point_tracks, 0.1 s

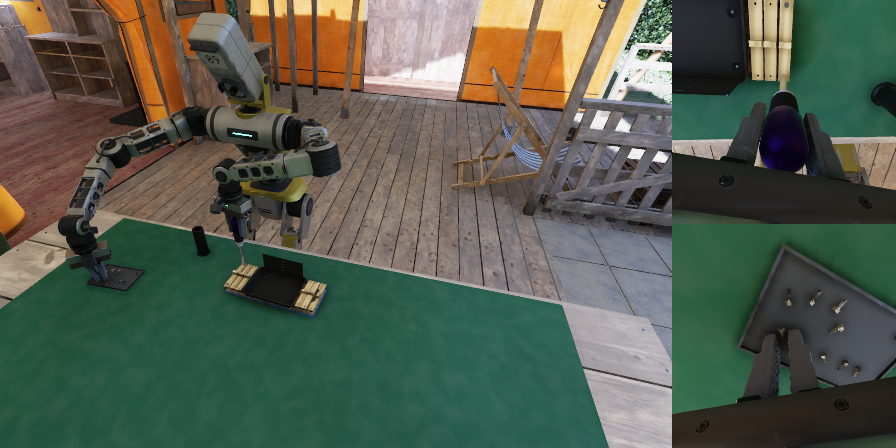R -783 175 1157, -1 81 58, 88 -27 39, 11. L -316 19 1114, -2 81 58, -87 -30 39, 35. Base. Camera 852, 2 -81 -59
0: (85.1, 247.9, 1.087)
1: (94.4, 277.2, 1.151)
2: (105.0, 274.2, 1.163)
10: (230.5, 196.9, 1.044)
11: (229.9, 226.3, 1.124)
12: (242.9, 231.6, 1.103)
base: (0.000, 0.000, 0.000)

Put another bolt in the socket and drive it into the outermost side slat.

0: (85.2, 248.0, 1.086)
1: (94.4, 277.3, 1.151)
2: (105.0, 274.3, 1.163)
10: (230.6, 196.7, 1.043)
11: (234.0, 227.9, 1.116)
12: (238.8, 229.8, 1.109)
